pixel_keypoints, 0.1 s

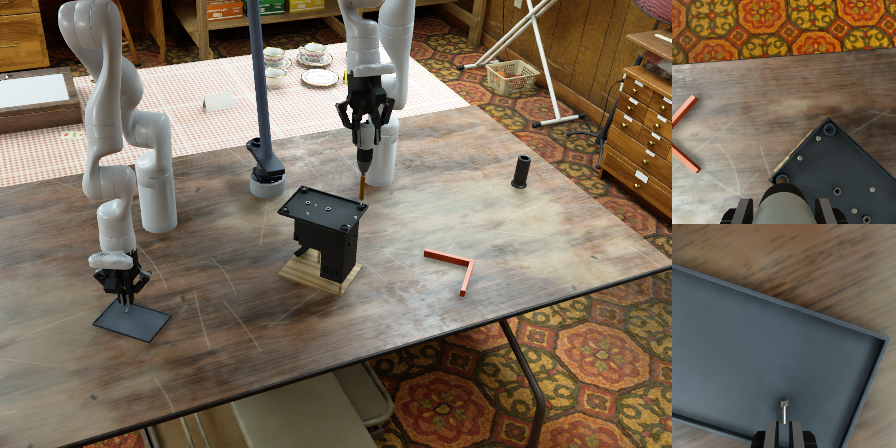R -482 165 1730, -5 81 58, -100 -6 -1, 6. L 68 -200 1689, 5 95 32, -94 15 -30, 36. Camera 1211, 5 -81 -58

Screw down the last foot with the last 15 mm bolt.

R285547502298609502284607502 L527288501525368505533367498
